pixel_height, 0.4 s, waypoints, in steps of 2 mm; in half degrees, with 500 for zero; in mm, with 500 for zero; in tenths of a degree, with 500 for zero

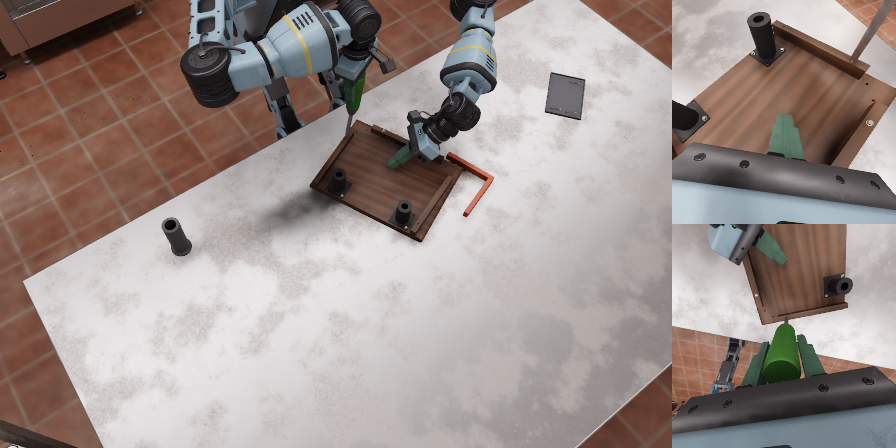R 50 993 897, -1 100 0, -48 0 -88, 36. L 151 1169 818, -69 69 -21, -5 25 97, 0. Base. Camera 1961, 1 88 48, 100 -1 0

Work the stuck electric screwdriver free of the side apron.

R353088484501473500499 L392165387502500497501 B500500500
